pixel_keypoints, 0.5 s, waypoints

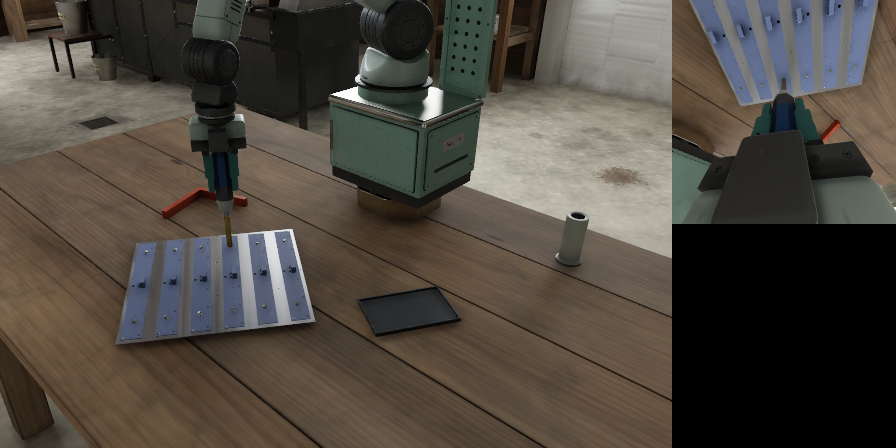R -208 -76 1096, 0 88 48, -99 9 -15, 31. Camera 609, 0 -88 -48

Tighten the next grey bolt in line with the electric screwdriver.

R380347500393439499382440503
